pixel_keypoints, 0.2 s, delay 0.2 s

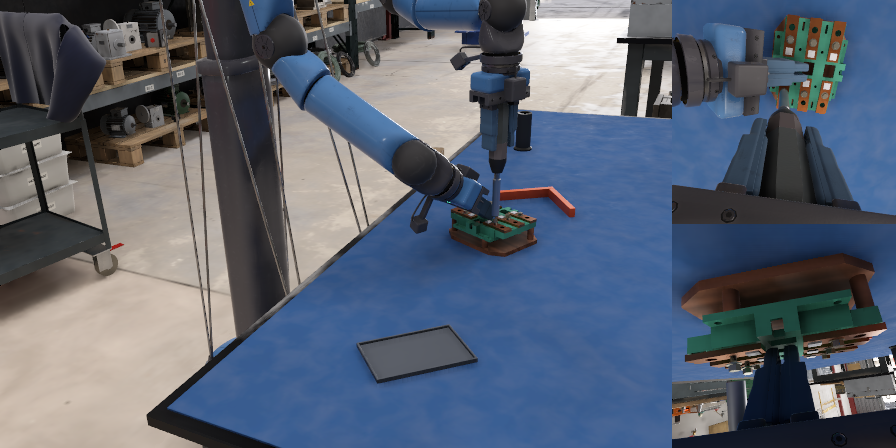R 285 -25 1285, 69 35 64, -57 -29 77, 4. L 285 -146 1195, 6 92 39, 86 -25 46, 31. Base. Camera 559, -6 -92 -39

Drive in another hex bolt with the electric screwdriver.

R612445503653486501642479505 L663274499664375494656378505 B500500500
